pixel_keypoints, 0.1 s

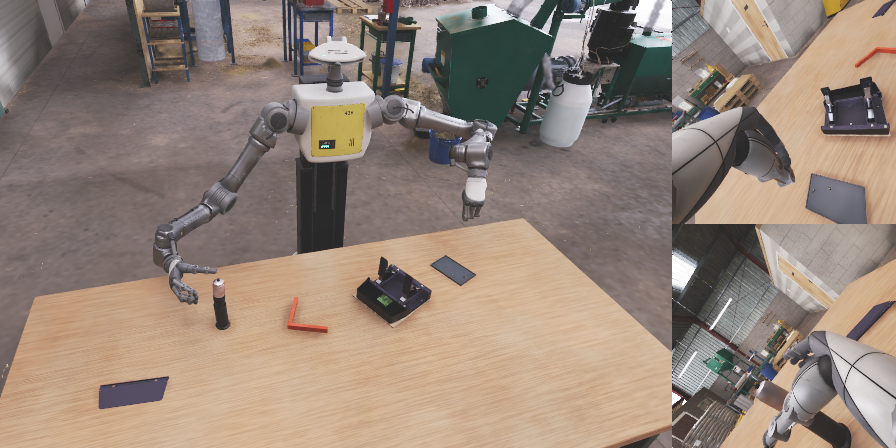R -412 179 1368, 97 16 -19, -24 54 -81, 104, tips 9 -10 133, 25 112 135, 7 113 135, -11 113 131. L 455 -18 1550, -4 81 58, 16 -57 81, 0, tips 19 -46 122, 20 -56 123, 7 -48 70, -11 -45 63. Base. Camera 1892, 4 -81 -58

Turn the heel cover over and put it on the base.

R333575500377566500358604500t501500500i500500500m500500500r500500500 L634447500627488502627494497t500497499i500502498m500500500r500500500 B503483500
